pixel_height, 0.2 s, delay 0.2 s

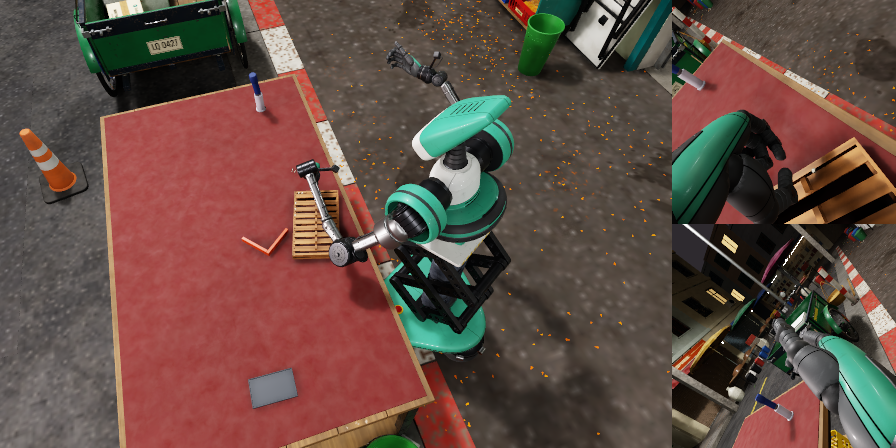R 191 1235 1645, -99 -4 -14, -14 -3 99, 0, tips 64 96 80, 23 80 105, 5 84 111, -13 78 105, -32 68 91. L -106 1491 1219, 3 100 -5, 0 -6 -100, 2, tips 17 -34 106, 18 -60 108, 6 -43 74, -10 -40 66, -21 -39 59. Base. Camera 1579, -1 83 56, 100 2 0

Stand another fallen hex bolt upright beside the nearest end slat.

R387061345500500500500t500500500i499499500m500500500r500500500 L315182086500495500499t500499500i499501500m500500500r500500500l500500500
